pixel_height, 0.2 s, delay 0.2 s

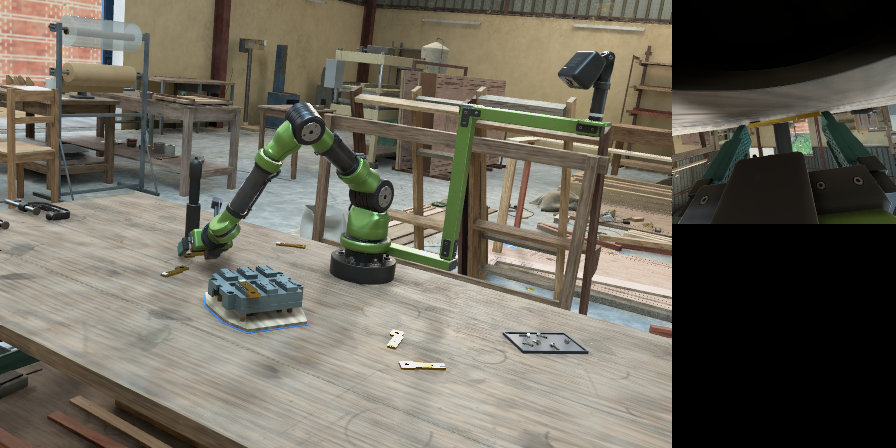R -302 513 1705, -38 50 78, -89 2 -45, 93. Camera 532, 2 23 97, 99 -10 0

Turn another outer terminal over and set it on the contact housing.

R200248018500499500455
